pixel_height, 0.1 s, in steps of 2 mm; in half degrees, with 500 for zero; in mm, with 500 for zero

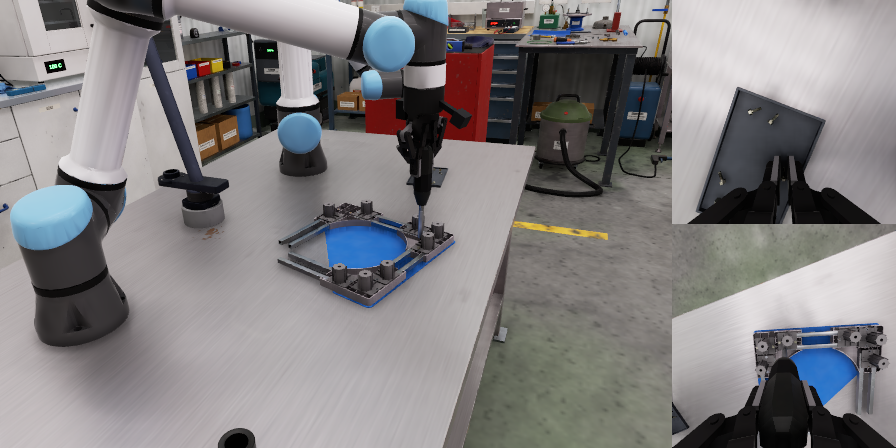R 156 326 946, 1 100 1, -70 1 -72, 34. L 218 494 1376, 1 100 -6, -100 1 -3, 7. Camera 1283, -2 43 90, 100 4 0

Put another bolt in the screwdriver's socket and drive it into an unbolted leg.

R417164479500500500491 L418169392500500500501
